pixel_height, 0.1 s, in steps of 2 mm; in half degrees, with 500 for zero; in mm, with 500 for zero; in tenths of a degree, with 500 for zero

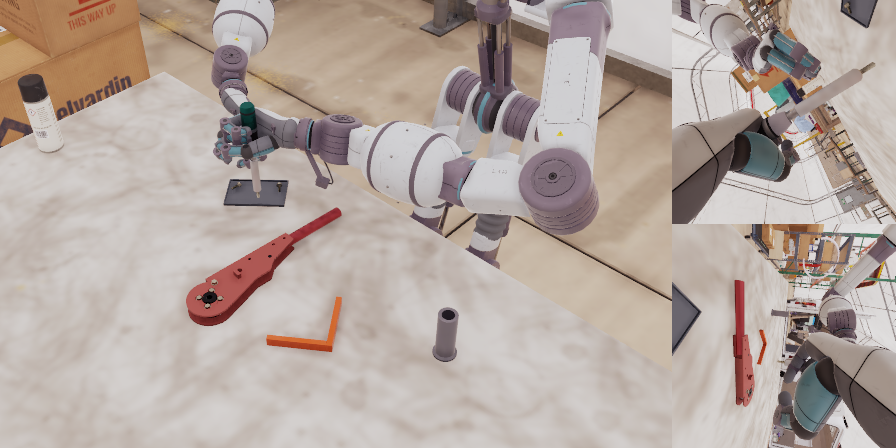R -258 1037 1376, -41 46 -79, 86 -10 -51, 6, tips 24 39 133, 26 77 135, 9 55 92. L -264 895 1261, -91 -2 -42, 41 5 -91, 0, tips 47 -77 128, 30 -52 80, 7 -50 80. Base. Camera 1970, -2 66 75, 100 3 0

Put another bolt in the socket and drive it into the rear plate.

R230163460514507488501t500500500i500500501m499500499 L231158521500492500500t499497498i501493494m501500499 B500500500
